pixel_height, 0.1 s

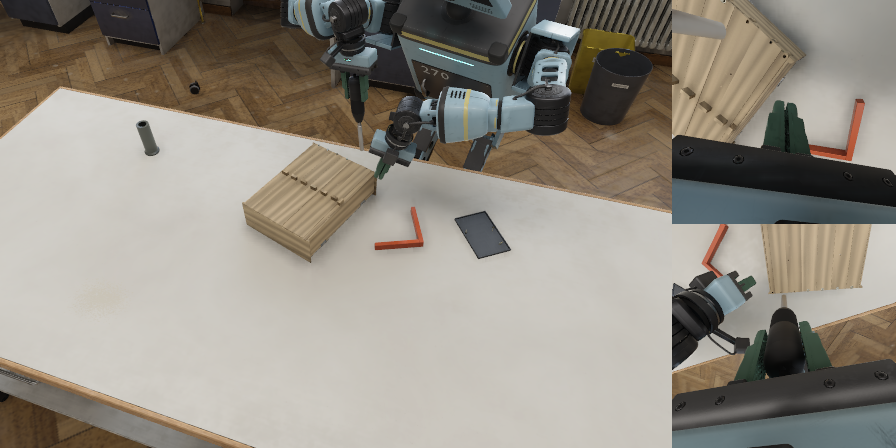R 37 781 1121, 10 99 -8, -87 12 48, 36. L 100 974 1032, -30 95 4, 93 30 -20, 2. Base. Camera 1107, -1 75 66, 100 2 0

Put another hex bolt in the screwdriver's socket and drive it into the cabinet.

R366096336489483488464 L397179123496512494504 B500500500
